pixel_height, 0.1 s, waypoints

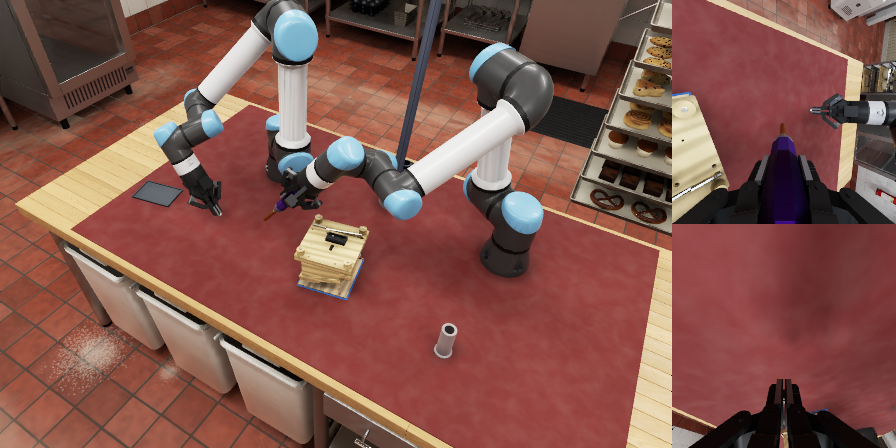R -371 1062 1159, 44 86 -25, 64 -10 76, 1. L -110 884 1013, -53 78 32, -67 -62 41, 30. Camera 1143, 1 70 72, 100 -2 0

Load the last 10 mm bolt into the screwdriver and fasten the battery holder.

R226212081490490496499 L283202239505500507490
